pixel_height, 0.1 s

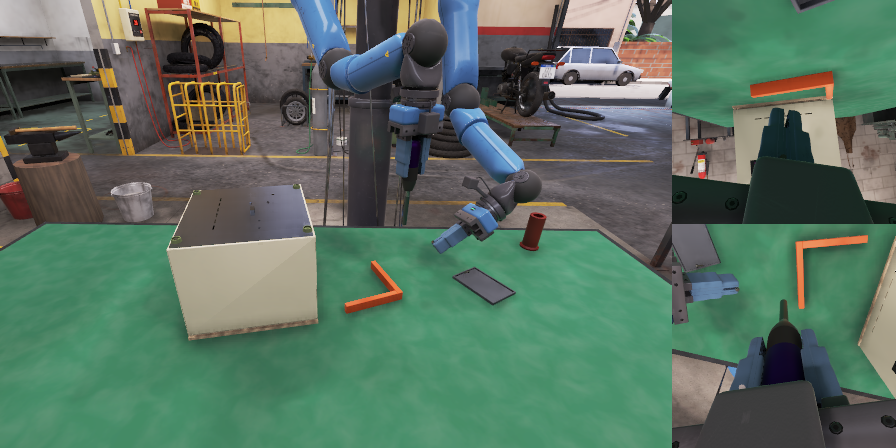R 153 219 667, 0 100 0, -89 0 -46, 31. L 245 409 683, -78 60 -16, 2 -25 -97, 3. Base. Camera 492, 0 46 89, 100 -1 0

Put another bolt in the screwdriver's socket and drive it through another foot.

R409167274500500500490 L428240092499482528503 B500500500
